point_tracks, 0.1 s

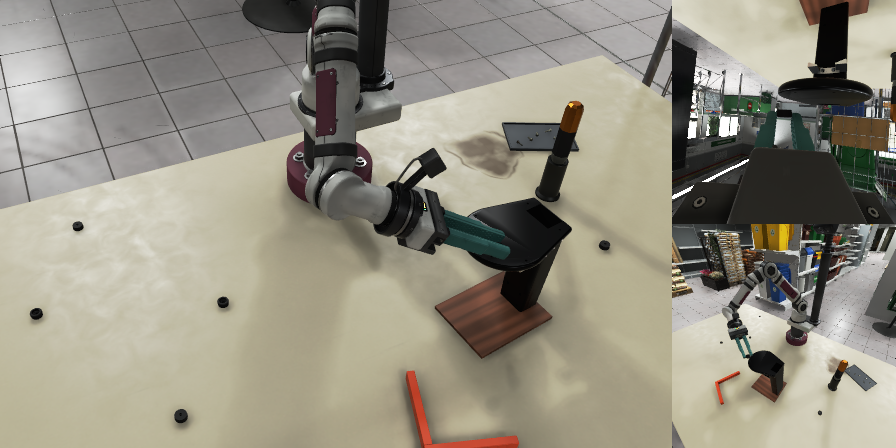R 216 26 899, 89 27 35, -7 -69 72, 18. Camera 871, 2 -72 -69
0: (419.9, 217.7, 0.856)
1: (499.2, 252.6, 0.885)
2: (492.3, 232.5, 0.912)

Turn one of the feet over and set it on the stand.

0: (441.9, 219.1, 0.860)
1: (519.8, 252.8, 0.890)
2: (513.2, 235.0, 0.914)
